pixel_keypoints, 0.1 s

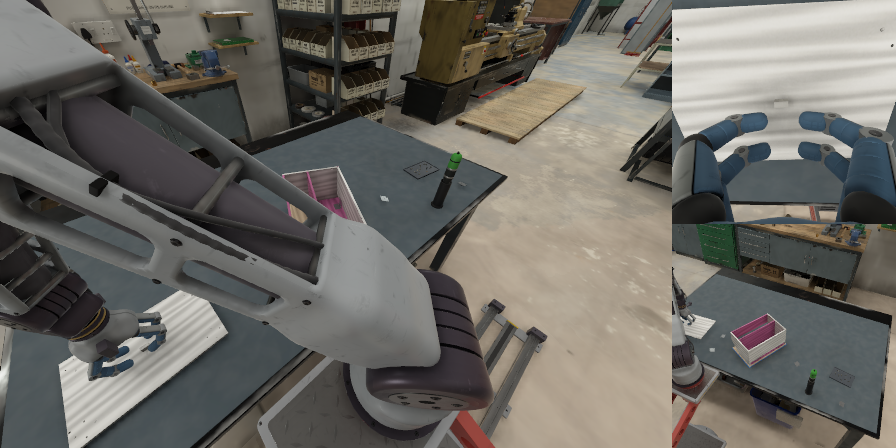R -435 282 516, 0 70 72, 72 -49 48, 30, tips 18 -23 130, 18 23 130, -18 23 130, -18 -23 130. Base. Camera 617, 0 -70 -72

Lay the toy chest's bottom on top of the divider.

R270659513293702508321674514t500501500i500500500m500500500r500500500 B500500500
